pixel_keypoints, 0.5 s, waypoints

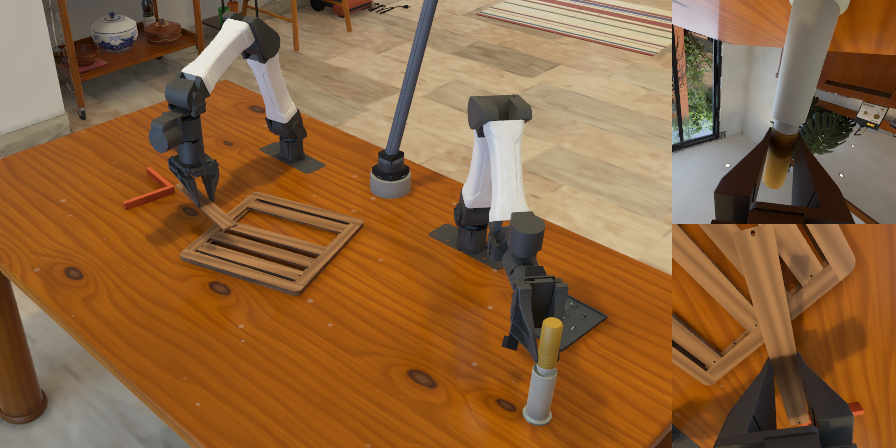R -297 -52 1881, 2 86 50, -83 30 -47, 31. L 337 210 1330, 9 60 -80, 100 -5 7, 31. Camera 1026, -2 -84 -54

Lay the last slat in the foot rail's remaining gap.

R430404487439470489428482487 L687618500720692500695695500
